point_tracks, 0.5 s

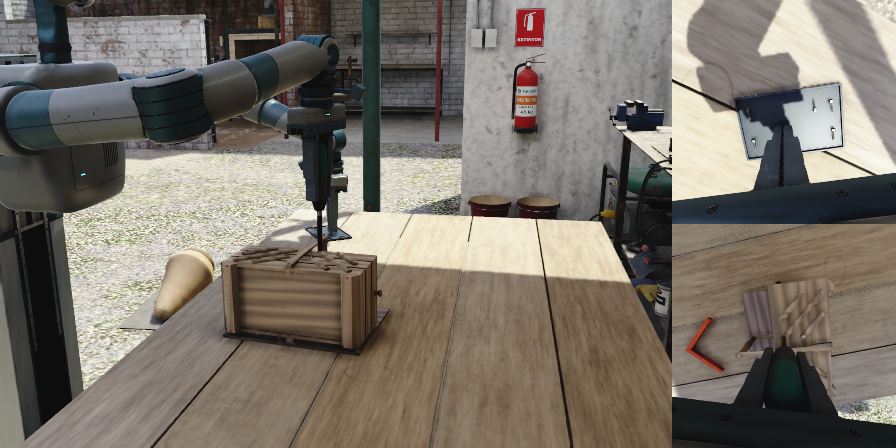R -33 -60 1324, 1 96 26, -55 23 -80, 32. L -10 11 2030, 1 96 27, -36 -25 90, 2. Base. Camera 1329, -2 -96 -26
0: (316.4, 129.6, 1.293)
1: (325.3, 189.2, 1.345)
2: (309.8, 194.3, 1.303)
10: (330.9, 187.0, 1.998)
11: (330.2, 225.7, 2.040)
12: (332.9, 227.5, 2.021)
base: (0.000, 0.000, 0.000)

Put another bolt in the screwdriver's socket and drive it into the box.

0: (316.4, 132.2, 1.292)
1: (323.9, 192.1, 1.341)
2: (311.3, 196.4, 1.307)
10: (331.3, 164.8, 1.929)
11: (329.5, 207.5, 1.939)
12: (329.3, 207.4, 1.919)
